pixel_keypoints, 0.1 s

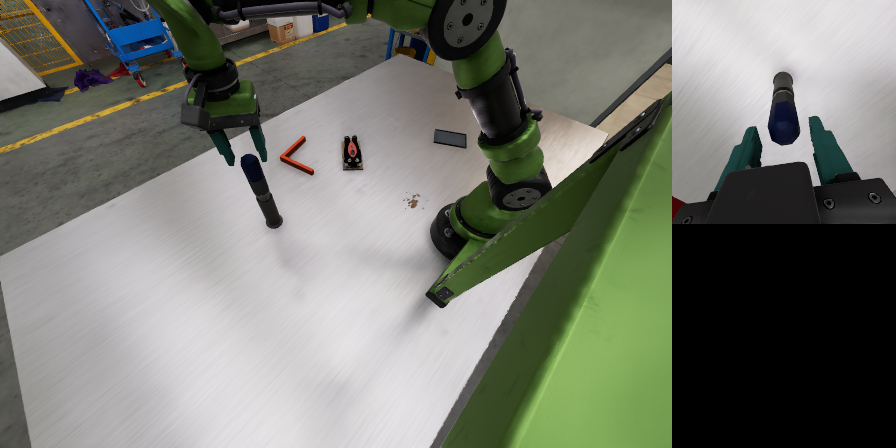R -174 -135 436, 0 54 84, 98 -15 9, 52. Camera 532, 0 -54 -84

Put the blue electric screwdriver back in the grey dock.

R374270430385382446425375447
